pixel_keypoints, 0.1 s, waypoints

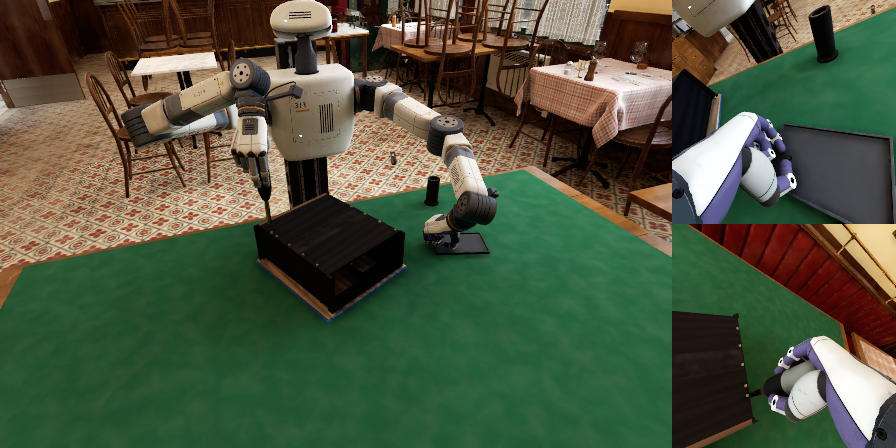R -167 -105 906, 3 81 59, 2 59 -81, 26, tips 16 23 124, 24 63 125, 6 65 125, -10 43 56, -22 42 51. L 301 61 1116, 16 76 63, 65 40 -65, 4, tips 17 -33 106, 18 -61 108, 7 -43 74, -9 -40 66, -21 -39 60. Base. Camera 1441, -4 -83 -55

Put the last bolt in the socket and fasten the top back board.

R419357500428426494427435507t501524493i498488496m499487495r500500500l501499501 L605484502609536499600529504t500501501i500500500m500500499r500500500l500499499 B500500500
